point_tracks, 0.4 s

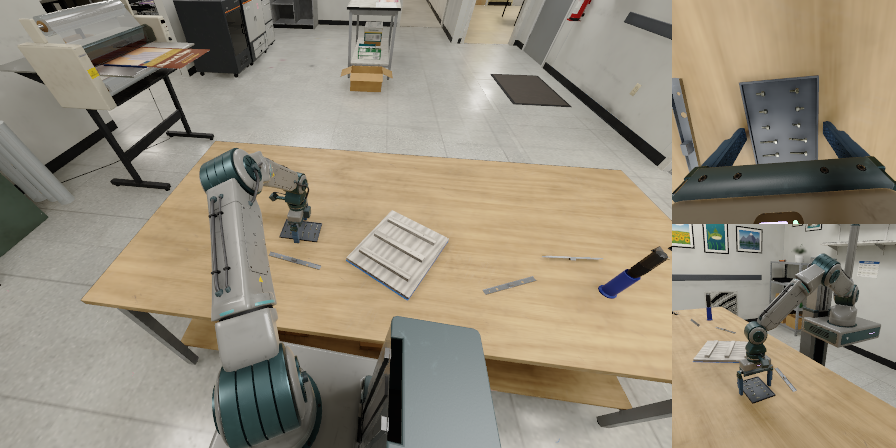R -137 18 1046, 0 69 73, 16 -72 68, 110. Base. Head -80 47. Camera 787, 0 -68 -73
0: (296.4, 204.8, 0.959)
1: (295.3, 240.4, 1.002)
2: (303.7, 215.9, 1.090)
base: (0.000, 0.000, 0.000)
head: (-1.395, 0.816)

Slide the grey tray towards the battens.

0: (296.5, 204.8, 0.959)
1: (296.1, 237.9, 1.011)
2: (302.9, 218.1, 1.082)
